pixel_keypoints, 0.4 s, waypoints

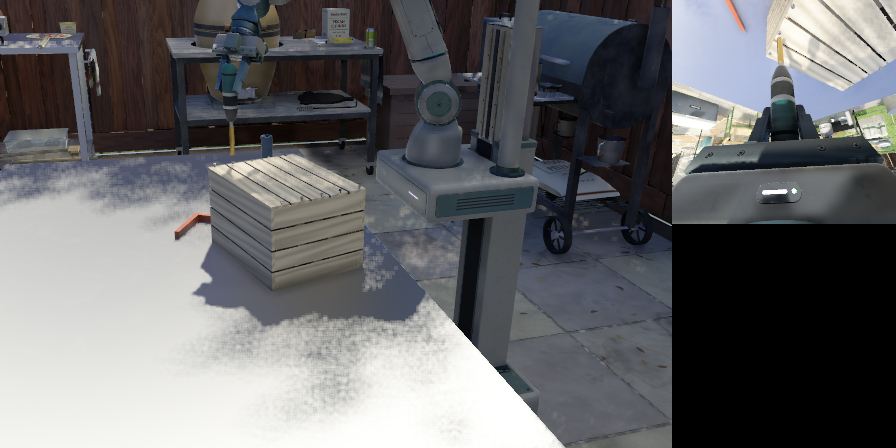R -246 -313 1530, -23 95 -19, 93 16 -34, 34. Base. Camera 662, 2 -93 -37

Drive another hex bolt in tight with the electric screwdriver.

R401224495383294491391295499 B500500500
